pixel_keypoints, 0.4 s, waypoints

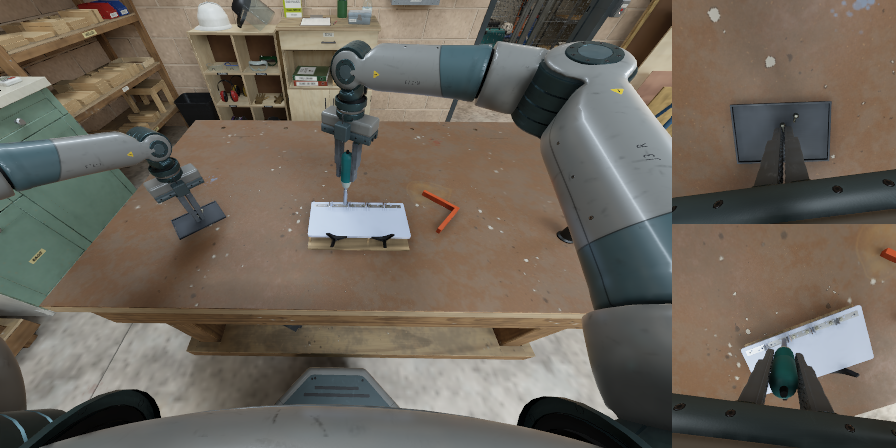R 30 -140 640, -1 64 77, 86 40 -32, 32. L -450 -25 747, 0 64 77, 70 -54 46, 4. Base. Camera 574, 0 -64 -77

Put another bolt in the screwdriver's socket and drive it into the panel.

R511369512506426502513430518 L344446502367482504357491498 B500500500
